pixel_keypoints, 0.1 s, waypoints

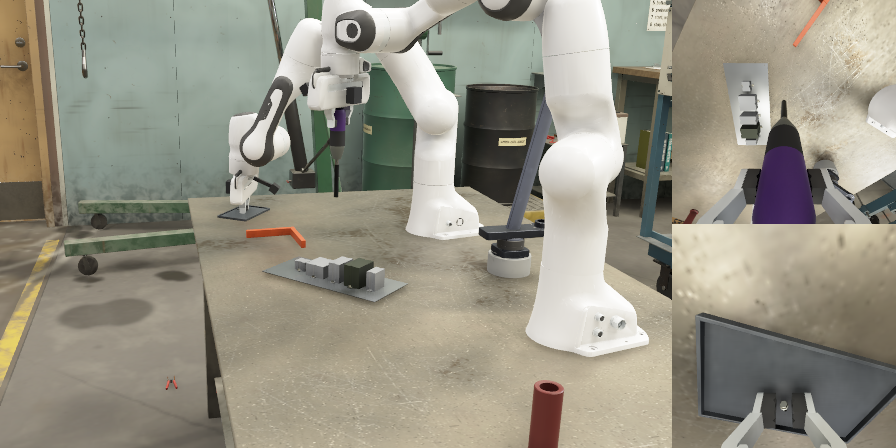R -276 -49 2234, -3 96 29, -12 29 -95, 12. L 6 -239 1729, -2 96 28, 58 -22 79, 37. Camera 1346, 1 -96 -27

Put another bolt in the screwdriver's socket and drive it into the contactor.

R405416500406472500404477500 L503266501505344492500345508
